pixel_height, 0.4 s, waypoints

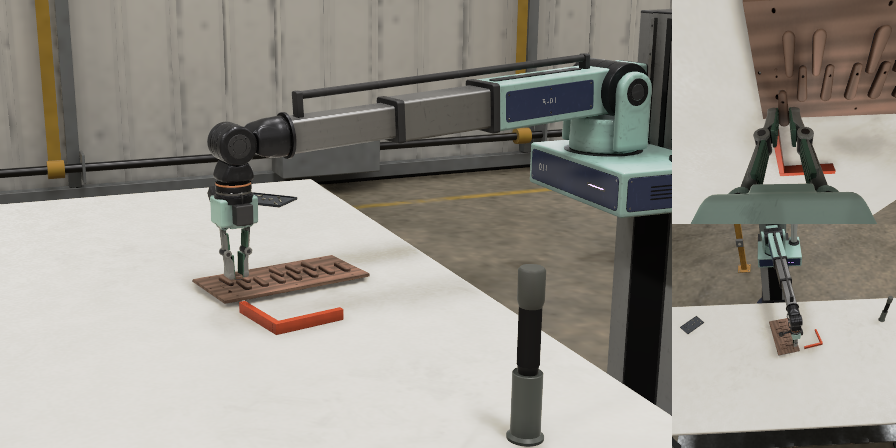R -184 541 1737, 0 100 0, 87 0 49, 13. Base. Camera 601, 0 26 97, 100 1 0

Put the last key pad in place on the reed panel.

R227276039500501500487 B500500500
